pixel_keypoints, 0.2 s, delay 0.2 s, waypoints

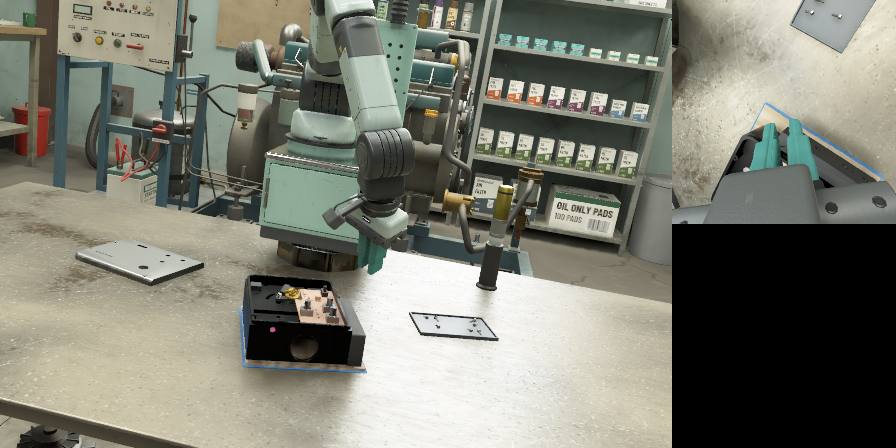R 59 65 1222, -7 77 63, 70 49 -52, 12. Camera 501, 14 -96 -26

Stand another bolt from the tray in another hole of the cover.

R601475539574551527591558541
